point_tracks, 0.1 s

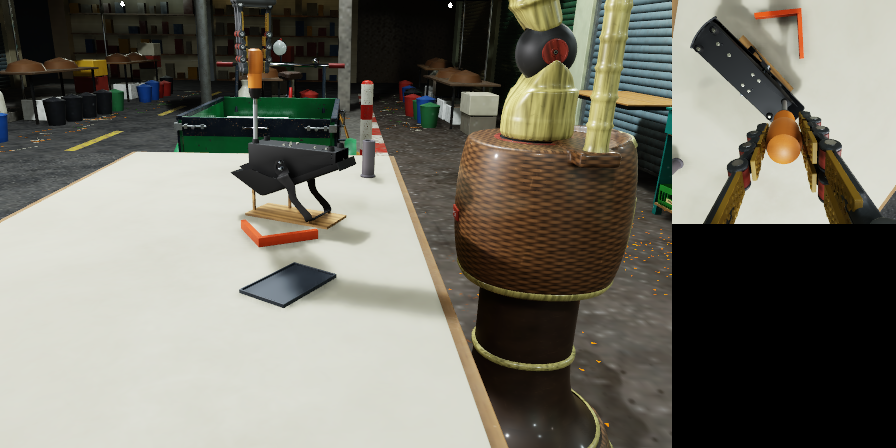R -182 -358 1231, -3 95 32, -92 10 -37, 36. Base. Camera 400, 1 -95 -31
0: (252.5, 4.7, 1.192)
1: (265.8, 62.5, 1.241)
2: (241.3, 62.4, 1.221)
base: (0.000, 0.000, 0.000)

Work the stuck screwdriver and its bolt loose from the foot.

0: (253.6, 6.5, 1.193)
1: (263.5, 64.2, 1.239)
2: (245.8, 64.1, 1.225)
